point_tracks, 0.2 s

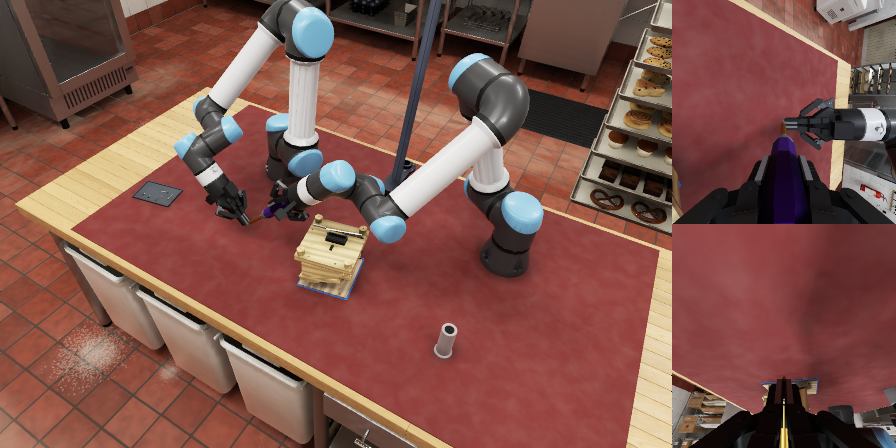R -288 -17 1515, 54 78 30, 52 -60 61, 1. L -164 -47 1385, -62 25 74, -59 -77 -23, 30. Camera 1143, 2 -72 -70
0: (218.4, 186.5, 1.479)
1: (240.0, 219.6, 1.509)
2: (244.4, 215.6, 1.522)
10: (301.4, 194.0, 1.296)
11: (271.9, 199.6, 1.380)
12: (282.8, 213.4, 1.391)

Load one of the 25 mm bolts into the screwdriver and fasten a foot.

0: (218.9, 185.9, 1.477)
1: (240.7, 218.9, 1.507)
2: (244.8, 215.1, 1.519)
10: (301.4, 194.3, 1.297)
11: (272.9, 200.9, 1.381)
12: (281.7, 212.0, 1.391)
